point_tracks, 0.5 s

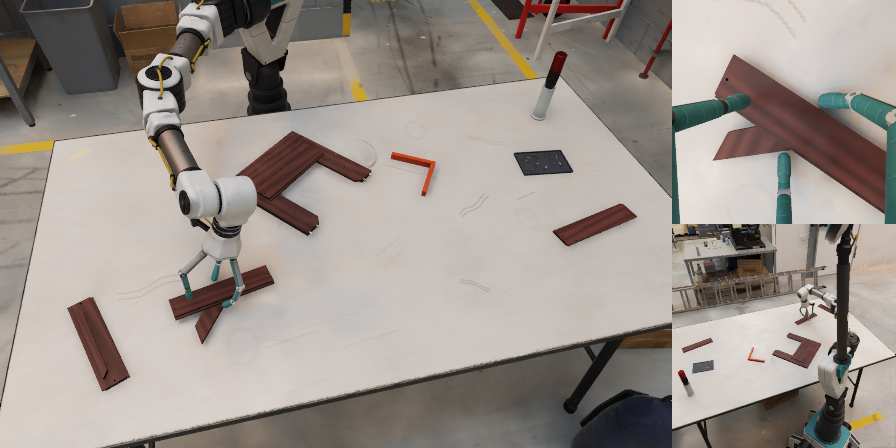R -291 157 1176, -31 72 61, 83 -10 54, 80, tips 0 -46 199, 40 24 200, -40 23 200. Base. Camera 1783, 1 -66 -76
0: (218.1, 255.4, 1.102)
1: (187.8, 294.8, 1.149)
2: (229.5, 287.3, 1.203)
3: (0.000, -0.046, 0.199)
4: (0.040, 0.024, 0.200)
5: (-0.040, 0.023, 0.200)
base: (0.000, 0.000, 0.000)

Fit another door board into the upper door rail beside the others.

0: (218.3, 255.9, 1.104)
1: (193.3, 294.2, 1.157)
2: (225.0, 288.5, 1.198)
3: (0.000, -0.033, 0.199)
4: (0.029, 0.017, 0.200)
5: (-0.029, 0.017, 0.200)
